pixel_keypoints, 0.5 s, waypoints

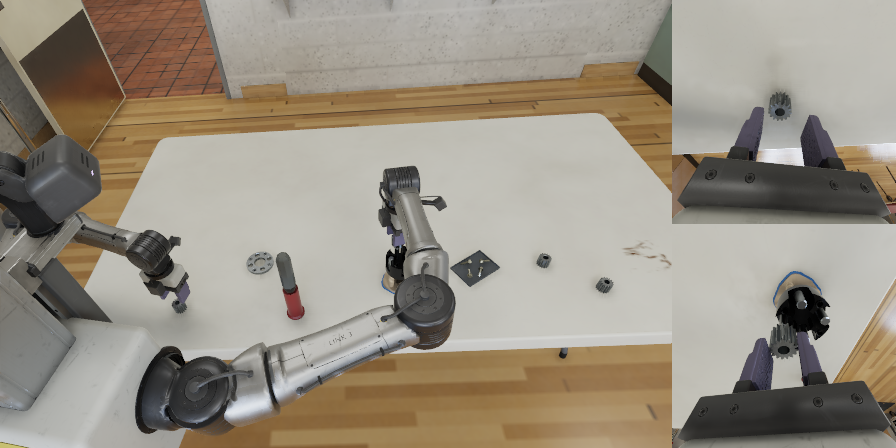R 157 27 1043, 6 69 72, 29 68 -68, 32. L -424 181 1072, 6 69 72, 97 14 -22, 47. Base. Camera 940, -6 -69 -72

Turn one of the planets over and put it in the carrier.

R561478525556519519562536527 L322560500 B500500500
